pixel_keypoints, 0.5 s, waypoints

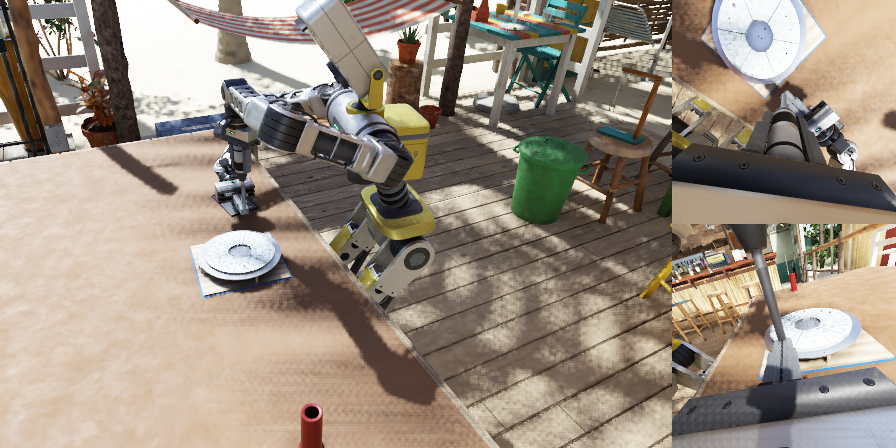R -266 -42 1474, 40 62 -67, -91 20 -36, 1. L -258 -157 1386, -4 83 55, -81 -35 47, 33. Base. Camera 873, 4 -83 -55

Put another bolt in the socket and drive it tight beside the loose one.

R397442500410476499405477501 L402352500399409499411417502 B500500500
